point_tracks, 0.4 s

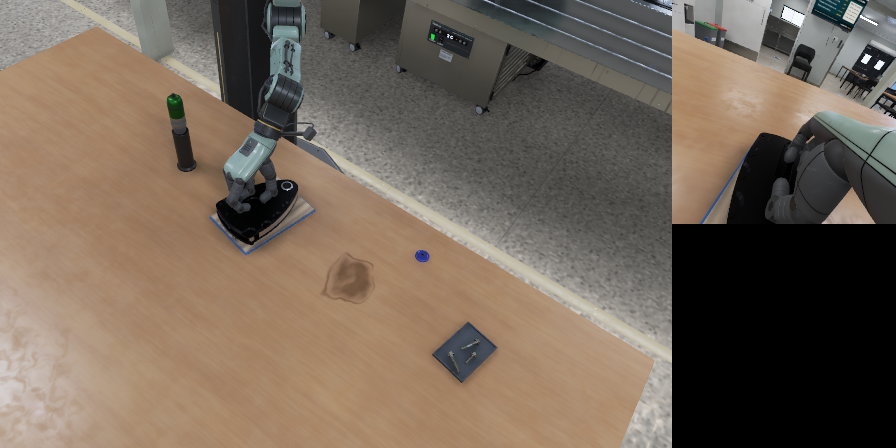R -186 -41 1249, 3 80 60, -75 41 -52, 15, tips 23 33 128, 23 80 130, 8 53 83, -14 49 75. Base. Camera 998, 7 -63 -77
0: (247.6, 159.6, 1.178)
1: (260.2, 202.3, 1.259)
2: (247.6, 208.3, 1.240)
3: (0.023, 0.033, 0.128)
4: (0.023, 0.080, 0.130)
5: (0.008, 0.053, 0.083)
6: (-0.014, 0.049, 0.075)
base: (0.000, 0.000, 0.000)

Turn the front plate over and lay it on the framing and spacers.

0: (247.8, 155.6, 1.171)
1: (261.4, 198.2, 1.253)
2: (246.8, 205.2, 1.232)
3: (0.022, 0.027, 0.130)
4: (0.023, 0.079, 0.130)
5: (0.008, 0.053, 0.089)
6: (-0.014, 0.049, 0.079)
base: (0.000, 0.000, 0.001)
